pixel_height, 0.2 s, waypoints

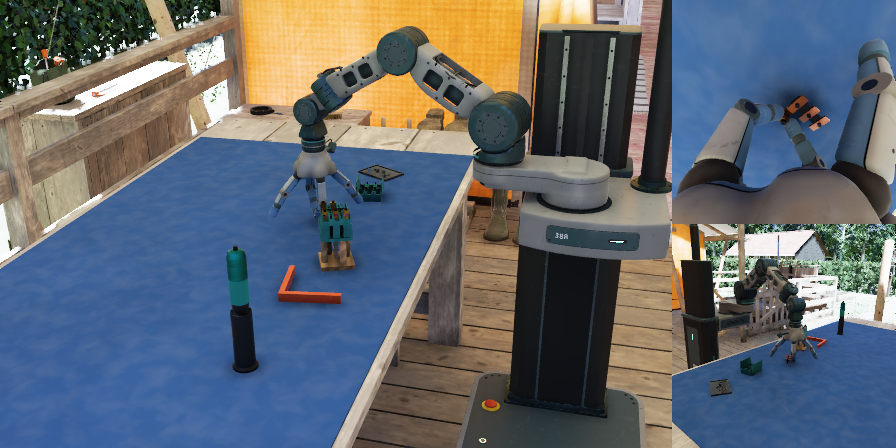R -73 785 1912, 1 100 0, 31 0 -95, 8, tips 0 -13 157, 114 0 146, 0 14 157, -114 0 146. Base. Camera 823, -1 40 92, 100 3 0

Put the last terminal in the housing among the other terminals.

R314208037500500500492t500502499i500500500m500497499r500500500 B500500500
